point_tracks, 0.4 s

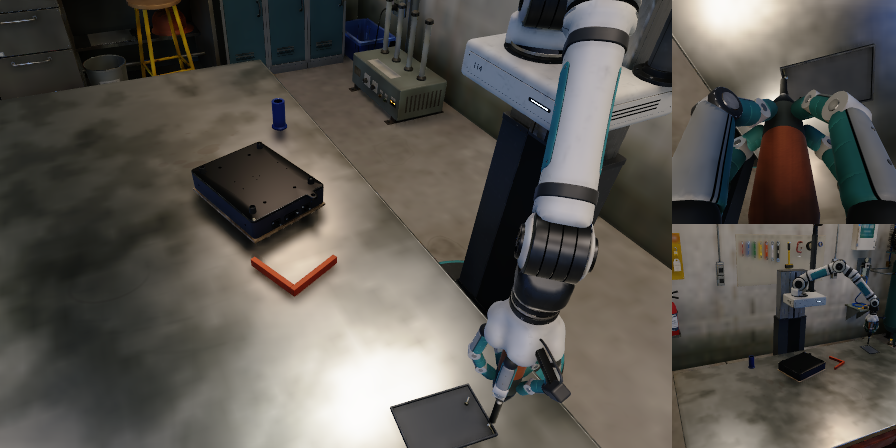R 249 219 717, 2 76 64, -63 -49 60, 30, tips 0 -24 145, 22 -7 146, 13 18 146, -13 18 146, -22 -7 146. Base. Camera 773, 2 -76 -65
0: (526.5, 321.3, 0.640)
1: (522.0, 385.8, 0.703)
2: (493.1, 362.7, 0.732)
3: (0.000, -0.024, 0.145)
4: (0.022, -0.007, 0.146)
5: (0.013, 0.018, 0.146)
6: (-0.013, 0.018, 0.146)
7: (-0.022, -0.007, 0.146)
base: (0.000, 0.000, 0.000)

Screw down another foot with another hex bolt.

0: (476.3, 312.6, 0.659)
1: (493.6, 373.4, 0.717)
2: (472.1, 363.0, 0.739)
3: (0.001, -0.001, 0.131)
4: (-0.003, 0.002, 0.131)
5: (-0.007, -0.006, 0.126)
6: (0.007, -0.009, 0.123)
7: (0.007, 0.003, 0.127)
